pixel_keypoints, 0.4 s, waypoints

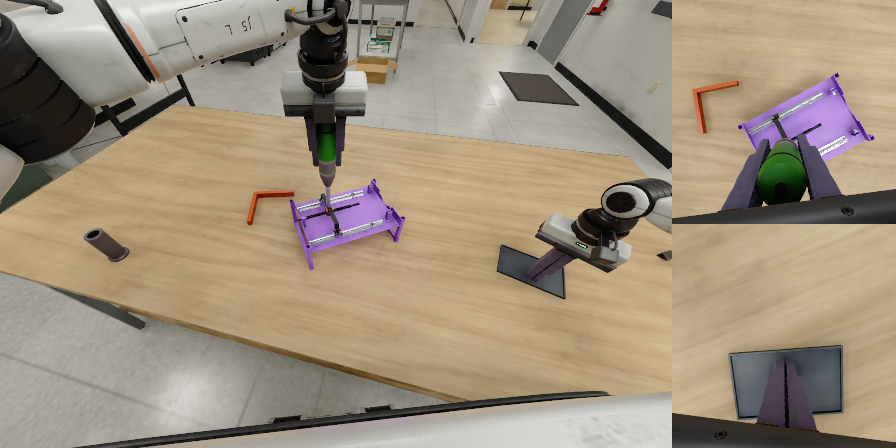R 495 126 580, 0 65 76, -73 -52 44, 1. L -19 -139 494, 0 47 88, 100 -1 1, 36. Base. Head -5 50. Camera 539, 0 -65 -76

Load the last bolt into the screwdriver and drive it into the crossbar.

R732533502699577505692571499 L488327509495403506486403507 B500500500
